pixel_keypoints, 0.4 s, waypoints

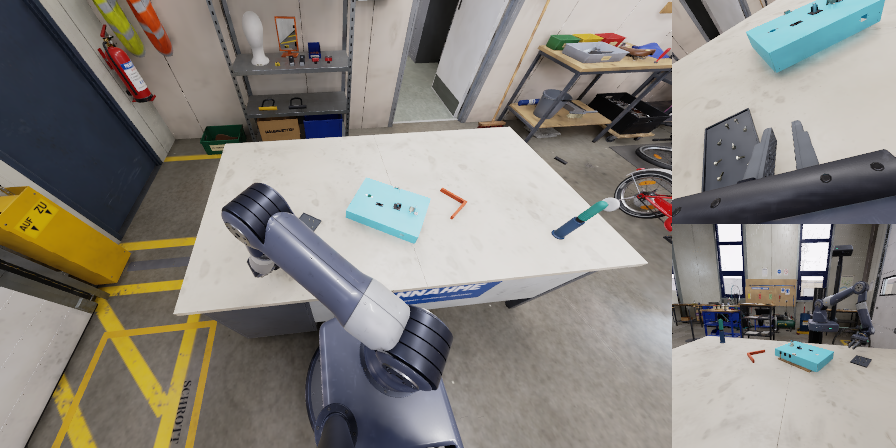R -97 68 866, 61 -25 75, 73 56 -40, 21. Base. Head -6 54. Camera 801, 0 -59 -81

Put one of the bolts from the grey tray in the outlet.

R450541500471520500478529500 B500555500
